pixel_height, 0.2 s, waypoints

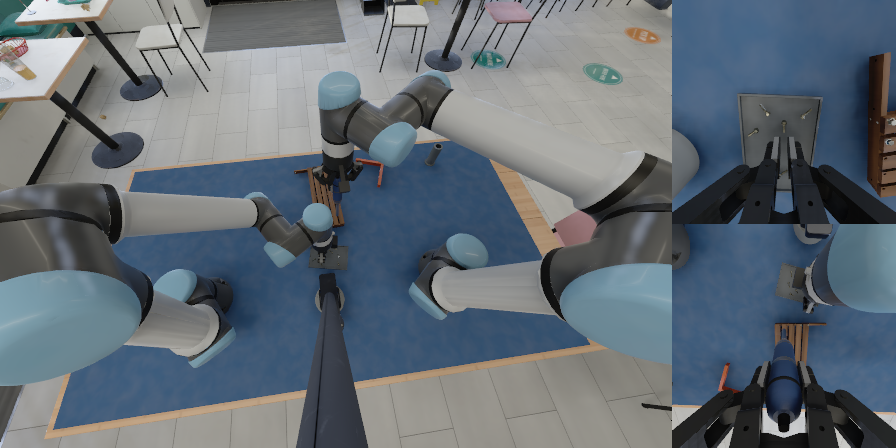R 5 536 384, 0 100 0, -98 0 -18, 30. L -48 798 268, 0 100 0, 3 0 100, 8. Camera 843, 0 90 43, 100 0 0

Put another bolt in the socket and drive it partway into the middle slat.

R337183307500500500470 L322251041500500498501
